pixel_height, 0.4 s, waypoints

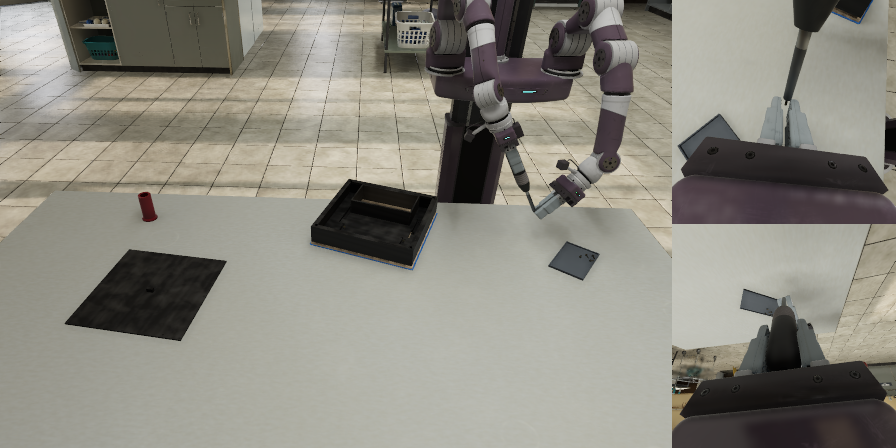R 509 633 1222, 48 87 -12, 11 7 99, 35. L 602 779 1201, -70 71 -12, -2 14 99, 10. Base. Camera 877, 0 56 83, 100 0 0

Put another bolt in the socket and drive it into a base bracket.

R514161251500501500490 L546212097492509492500 B500500500
